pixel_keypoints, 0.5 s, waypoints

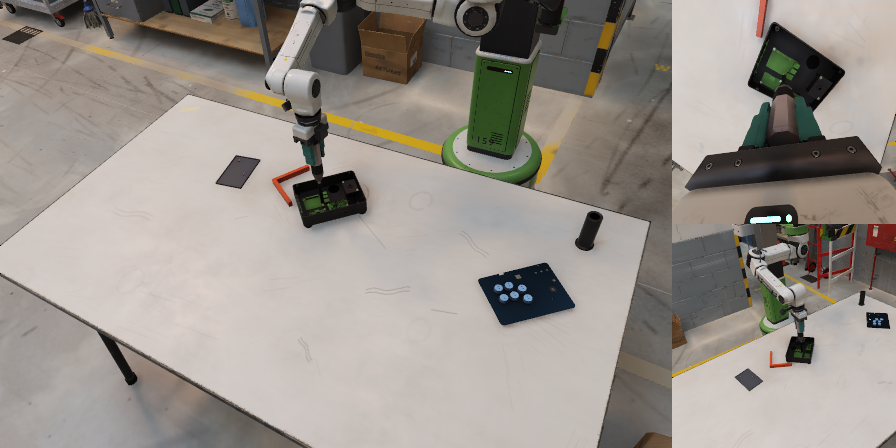R -58 -189 1463, 10 69 72, 57 -63 52, 33. Base. Camera 1897, -9 -68 -73

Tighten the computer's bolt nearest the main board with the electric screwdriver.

R474347502477403508481396496 B500500500
